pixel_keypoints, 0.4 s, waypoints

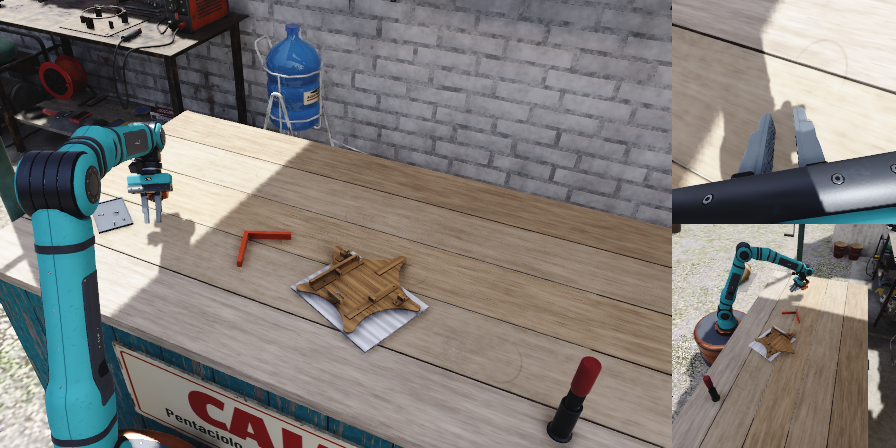R -501 -14 1495, 8 100 -1, -99 8 -13, 20. Base. Camera 1732, 2 -79 -61

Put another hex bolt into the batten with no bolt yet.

R271420538287479538272483534
